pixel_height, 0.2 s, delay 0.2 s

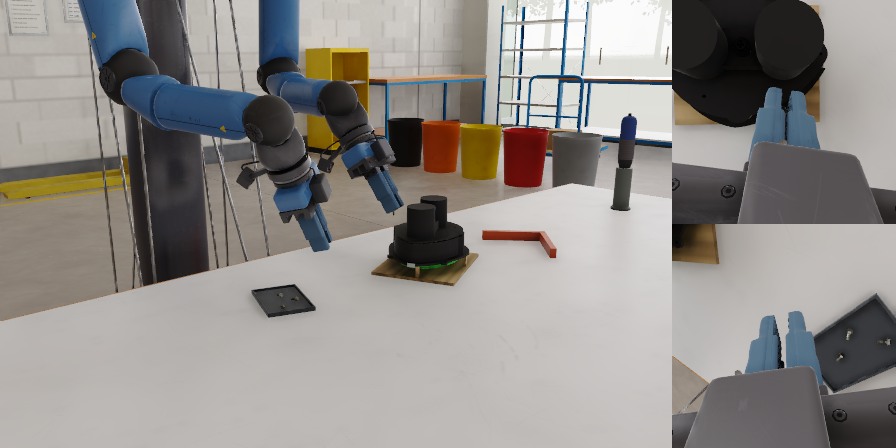R -29 290 1007, 32 90 29, -20 37 -91, 9. L 102 267 1161, 45 84 -32, -58 0 -82, 6. Base. Camera 389, 0 25 97, 100 1 0

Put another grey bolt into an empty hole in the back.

R312247089475438492501 L394213103500496500494 B500500500
